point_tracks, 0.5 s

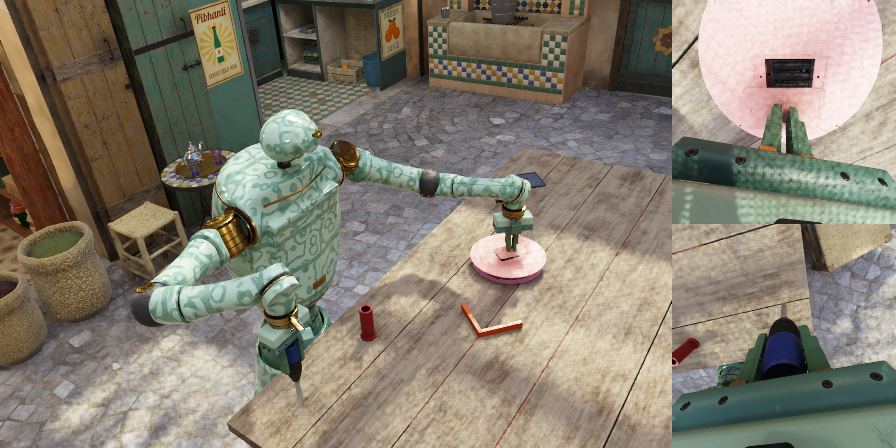R -94 296 1220, 11 84 53, -62 48 -62, 37. L 554 73 1790, 11 84 53, 99 -10 -5, 7. Base. Camera 1173, -11 -84 -54
0: (282.1, 318.6, 1.156)
1: (300.0, 352.1, 1.238)
2: (282.2, 368.8, 1.202)
10: (512.1, 213.9, 1.727)
11: (514.4, 245.8, 1.790)
12: (505.9, 246.6, 1.791)
base: (0.000, 0.000, 0.000)

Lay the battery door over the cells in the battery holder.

0: (282.0, 318.1, 1.156)
1: (297.4, 354.1, 1.232)
2: (284.8, 365.8, 1.207)
10: (510.0, 214.0, 1.758)
11: (511.2, 246.3, 1.817)
12: (504.9, 246.8, 1.818)
